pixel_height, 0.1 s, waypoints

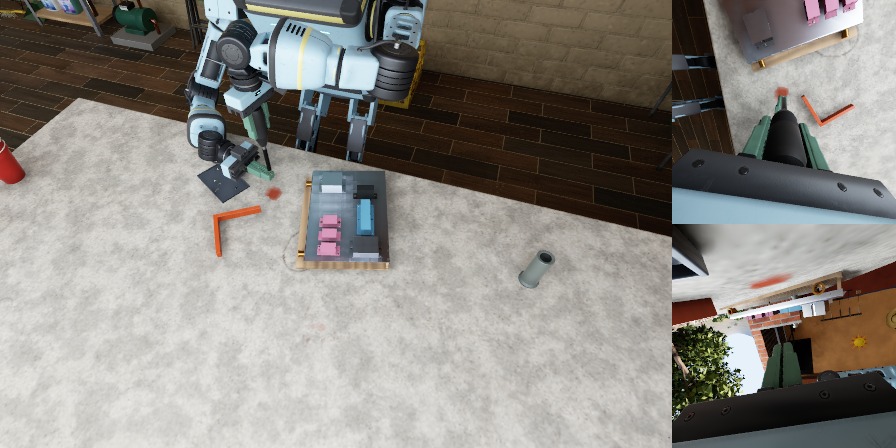R -212 773 740, 86 8 -50, 51 0 86, 2. L -205 605 735, 1 100 -1, -55 0 -84, 37. Base. Camera 857, -3 81 59, 100 3 0

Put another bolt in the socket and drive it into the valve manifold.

R268174084501499501498 L258127252500500500490 B500500500
